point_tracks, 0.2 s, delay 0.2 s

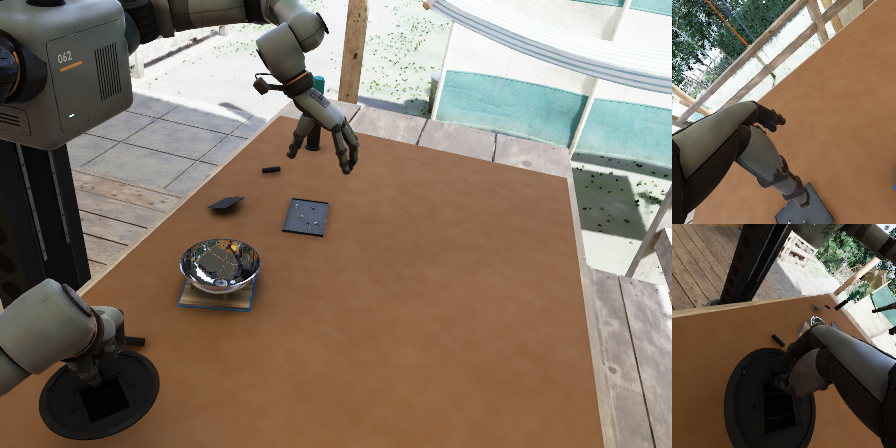R -328 200 738, -7 82 56, -8 -57 82, 0, tips 15 38 124, 24 54 125, 6 45 63, -14 43 56. L -32 -129 1080, -10 83 55, -95 -24 19, 96, tips 17 13 122, 29 -106 123, 6 -107 125, -18 -107 121. Base. Camera 1478, 10 -83 -55
0: (76.1, 304.7, 0.670)
1: (91.7, 375.8, 0.730)
2: (95.9, 364.2, 0.746)
3: (0.015, 0.038, 0.124)
4: (0.024, 0.054, 0.125)
5: (0.006, 0.045, 0.063)
6: (-0.014, 0.043, 0.056)
10: (324.5, 100.7, 1.014)
11: (291.6, 151.8, 1.091)
12: (346.8, 164.5, 1.069)
13: (0.017, 0.013, 0.122)
14: (0.029, -0.106, 0.123)
15: (0.006, -0.107, 0.125)
16: (-0.018, -0.107, 0.121)
base: (0.000, 0.000, 0.000)

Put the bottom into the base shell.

0: (84.3, 284.2, 0.689)
1: (106.4, 358.5, 0.743)
2: (106.0, 348.9, 0.759)
3: (0.020, 0.055, 0.118)
4: (0.023, 0.041, 0.118)
6: (-0.013, 0.043, 0.056)
10: (324.4, 100.5, 1.014)
11: (291.6, 151.6, 1.091)
12: (346.8, 164.3, 1.069)
